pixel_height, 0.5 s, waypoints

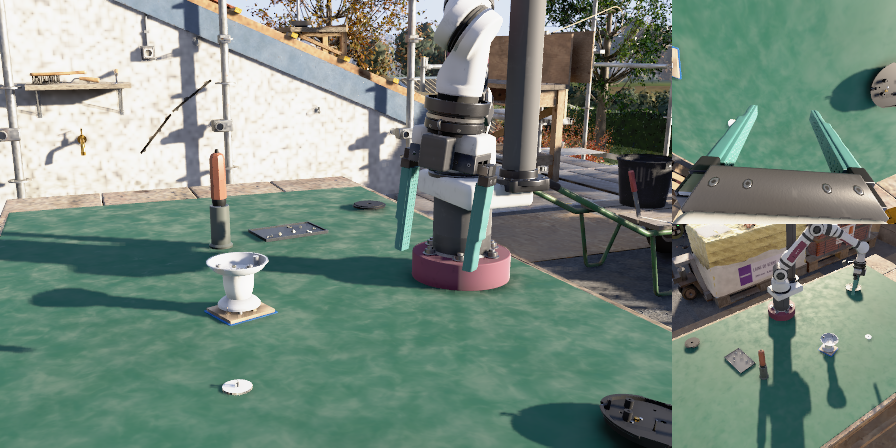R 113 224 777, -10 99 5, 79 11 -60, 78. Camera 391, 0 24 97, 100 1 0

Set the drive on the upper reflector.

R597325109502447501500
